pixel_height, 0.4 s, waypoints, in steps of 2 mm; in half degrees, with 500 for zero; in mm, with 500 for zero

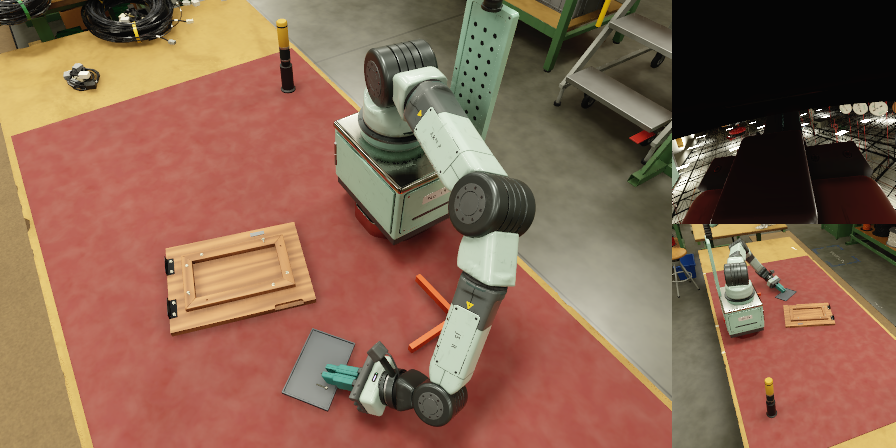R -18 909 405, -81 44 38, -42 0 -91, 6. Camera 1690, -1 76 65, 100 1 0

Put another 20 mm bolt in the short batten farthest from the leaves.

R329361410498501497494
